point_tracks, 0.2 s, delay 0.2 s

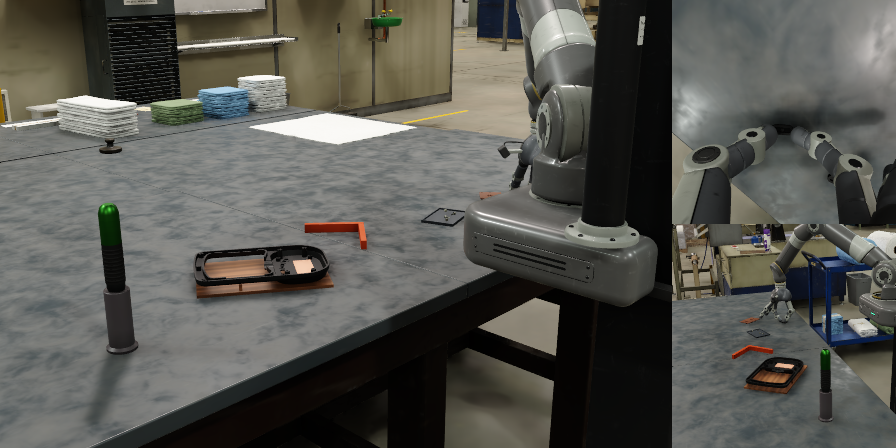R 470 -35 1818, 1 97 26, -4 -26 96, 14, tips 0 -20 176, 30 125 156, 0 18 178, -30 125 156. Base. Camera 542, -1 -95 -30
0: (541.1, 156.8, 1.786)
1: (540.3, 209.8, 1.801)
2: (535.9, 206.2, 1.834)
3: (0.000, -0.020, 0.176)
4: (0.030, 0.125, 0.156)
5: (0.000, 0.018, 0.178)
6: (-0.030, 0.125, 0.156)
base: (0.000, 0.000, 0.000)

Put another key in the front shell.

0: (541.3, 157.1, 1.786)
1: (540.0, 209.7, 1.805)
2: (536.7, 207.0, 1.830)
3: (0.000, -0.016, 0.176)
4: (0.030, 0.125, 0.157)
5: (0.000, 0.012, 0.178)
6: (-0.030, 0.125, 0.157)
